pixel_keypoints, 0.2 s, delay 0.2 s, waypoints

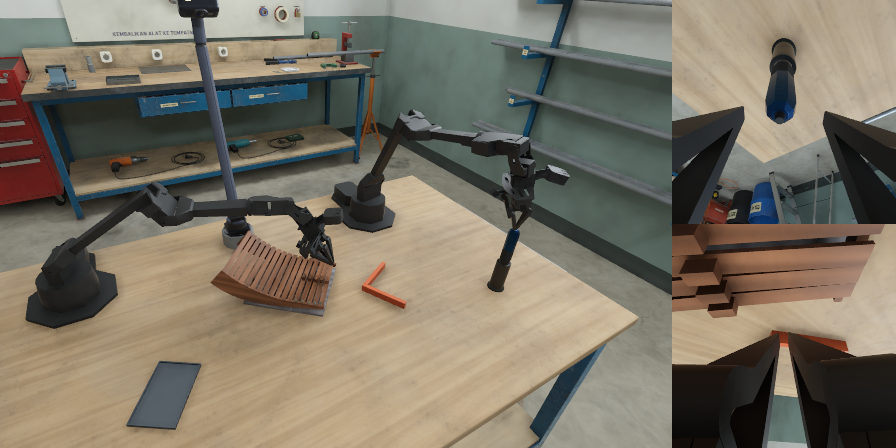R -12 104 1078, 55 75 37, 17 -53 83, 6. L 469 -11 1006, 18 85 50, 16 -53 83, 56. Camera 751, 4 -84 -54

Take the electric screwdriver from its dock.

R462512487488565479490551492 L678431499672482499679504499
